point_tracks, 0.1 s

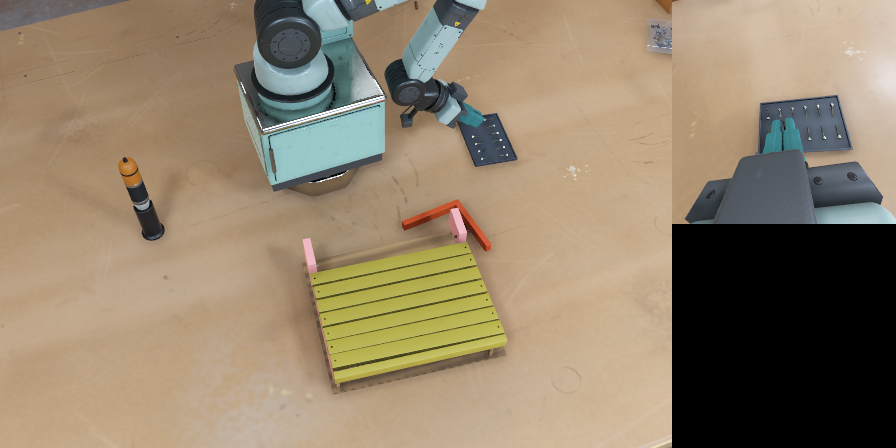R 310 -236 1654, 76 24 60, 25 75 -62, 6. Camera 1219, -5 -62 -78
0: (437.6, 98.8, 1.582)
1: (471.8, 113.4, 1.663)
2: (476.1, 121.1, 1.646)

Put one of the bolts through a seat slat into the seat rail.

0: (448.5, 94.1, 1.543)
1: (481.8, 114.1, 1.623)
2: (485.2, 121.8, 1.608)
